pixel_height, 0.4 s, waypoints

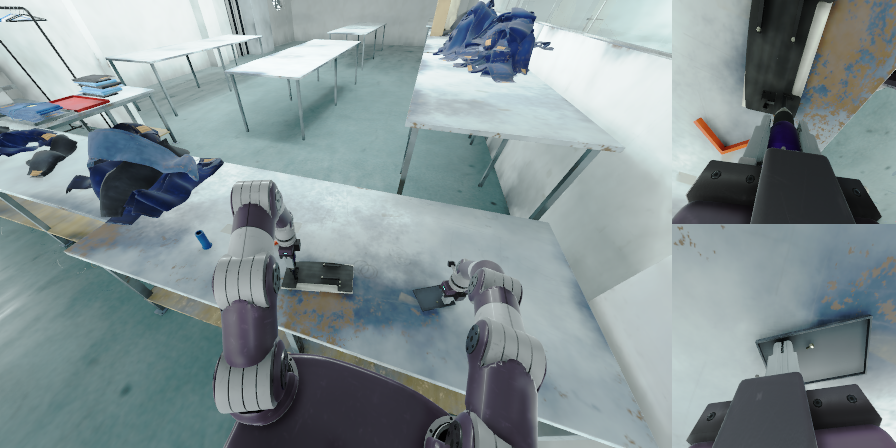R 458 885 429, 0 100 0, -99 0 -13, 2. L -179 741 525, 0 100 0, -1 0 -100, 37. Base. Camera 900, 0 71 70, 100 0 0

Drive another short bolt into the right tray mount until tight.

R445299014500500500498 L288260159501500493463 B500500500
